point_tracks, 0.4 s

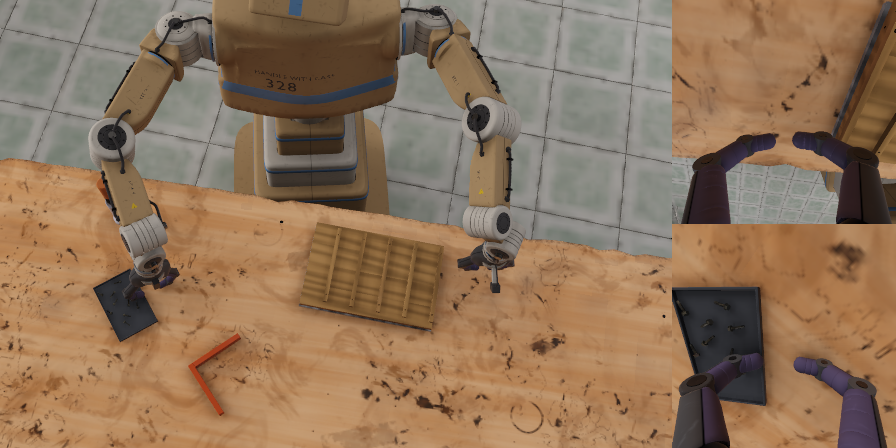R -427 154 1796, -14 43 89, 86 -39 32, 32, tips 0 -31 135, 0 18 131. L 338 102 1773, -2 30 95, -100 2 -3, 17, tips 0 17 130, 0 -16 130. Base. Camera 1742, 2 -37 -93
0: (148.7, 269.6, 1.689)
1: (142.2, 293.4, 1.788)
2: (163.0, 284.2, 1.804)
3: (0.000, -0.031, 0.135)
4: (0.000, 0.018, 0.131)
10: (492.4, 253.3, 1.658)
11: (473.3, 267.1, 1.772)
12: (489.1, 266.8, 1.773)
13: (0.000, 0.017, 0.130)
14: (0.000, -0.016, 0.130)
base: (0.000, 0.000, 0.000)

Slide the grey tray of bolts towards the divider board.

0: (171.8, 261.7, 1.697)
1: (169.6, 282.5, 1.802)
2: (180.2, 278.2, 1.810)
3: (0.000, -0.005, 0.123)
10: (492.9, 253.0, 1.659)
11: (473.8, 266.8, 1.773)
12: (489.5, 266.6, 1.773)
